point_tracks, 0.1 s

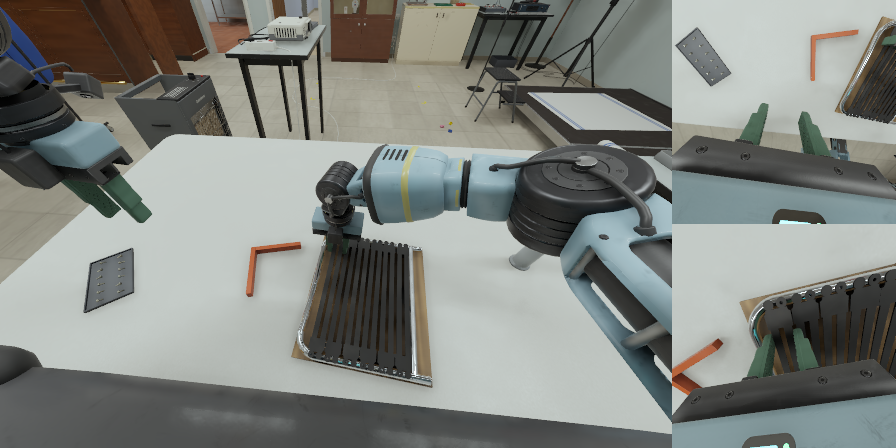R 4 61 583, -1 64 77, 98 14 -11, 27. L -304 -20 321, 0 65 76, 98 14 -12, 43. Base. Head 5 50. Camera 518, 0 -65 -76
0: (337.3, 215.6, 0.491)
1: (327.7, 245.0, 0.586)
2: (345.6, 247.8, 0.581)
10: (38.0, 127.7, 0.230)
11: (142.0, 212.2, 0.317)
12: (103.8, 206.2, 0.325)
base: (0.000, 0.000, 0.000)
head: (0.085, 0.867)

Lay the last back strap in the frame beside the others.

0: (337.3, 215.5, 0.491)
1: (324.9, 244.6, 0.587)
2: (348.5, 248.2, 0.580)
